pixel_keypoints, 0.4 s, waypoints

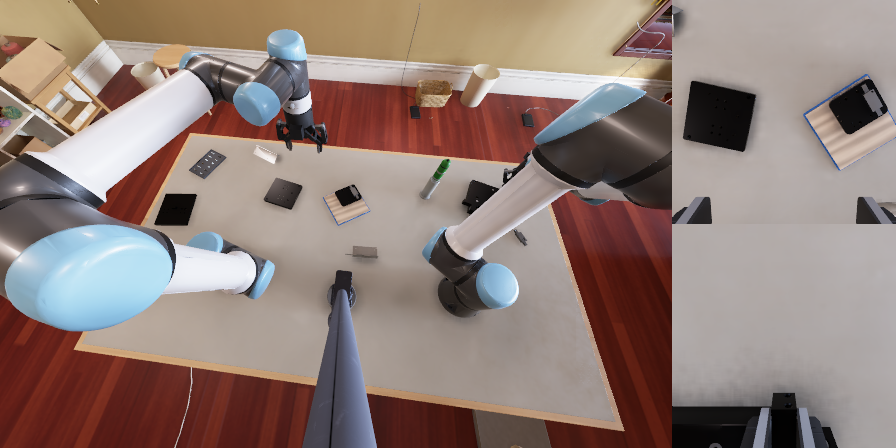R 733 -160 948, 0 42 91, 90 39 -18, 15. L -99 -242 708, 0 42 91, 99 11 -5, 85. Camera 842, 0 -42 -91

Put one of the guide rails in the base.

R692418494668444493672446496 L472345512485393512468389510
